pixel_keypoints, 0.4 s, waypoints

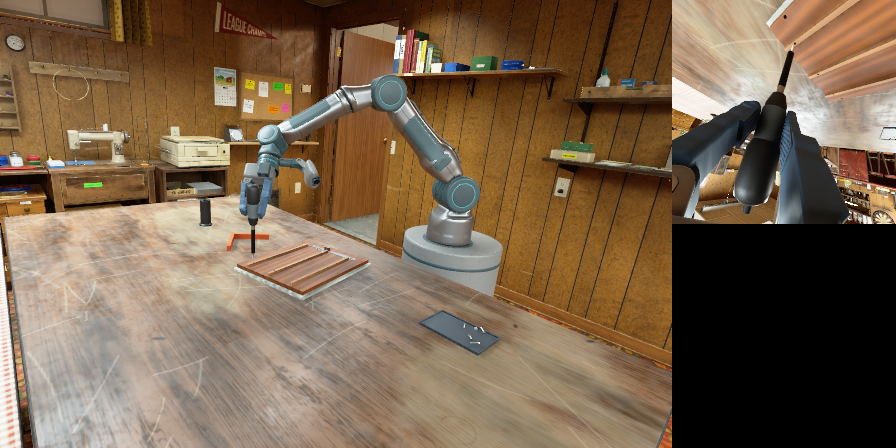R -211 -32 1034, -8 88 -47, 100 8 -1, 30. Base. Camera 1213, 7 -96 -28

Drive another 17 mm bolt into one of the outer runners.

R429428500415481500429483500
